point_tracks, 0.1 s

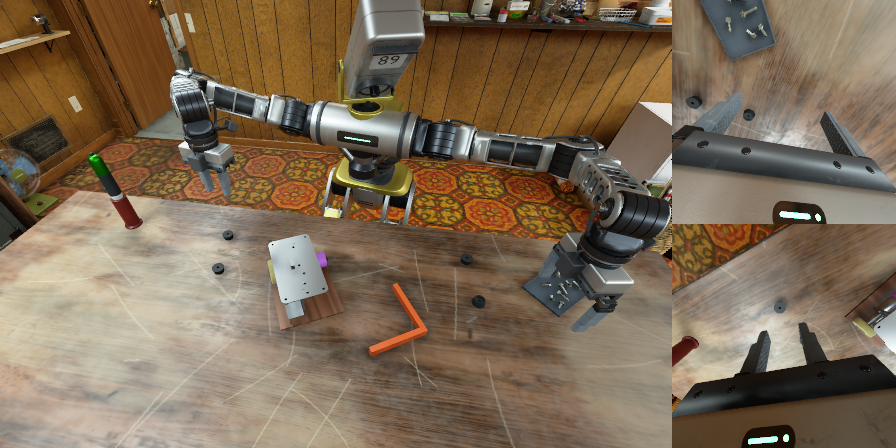R -295 -89 778, 0 73 68, 94 23 -25, 41. L 431 140 592, 0 73 68, 0 68 -73, 110. Base. Camera 635, -1 -73 -68
0: (203.3, 144.1, 0.696)
1: (207.1, 185.1, 0.785)
2: (227.5, 190.0, 0.770)
10: (597.1, 254.4, 0.510)
11: (581.0, 327.8, 0.544)
12: (544.2, 269.3, 0.640)
base: (0.000, 0.000, 0.000)

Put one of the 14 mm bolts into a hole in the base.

10: (606.9, 250.2, 0.542)
11: (597.6, 319.2, 0.577)
12: (549.8, 265.6, 0.671)
